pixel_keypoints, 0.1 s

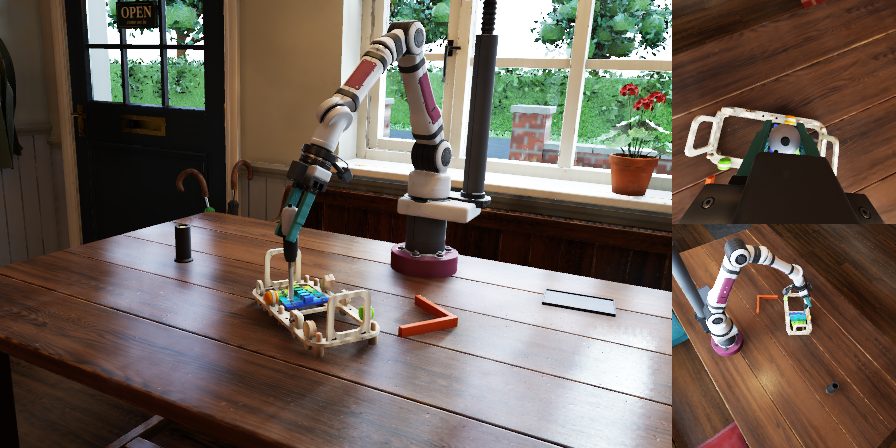R -95 17 1128, -38 92 -3, -55 -20 81, 35. Camera 471, 3 -97 -24

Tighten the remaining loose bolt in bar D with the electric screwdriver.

R473427501453514514447511489
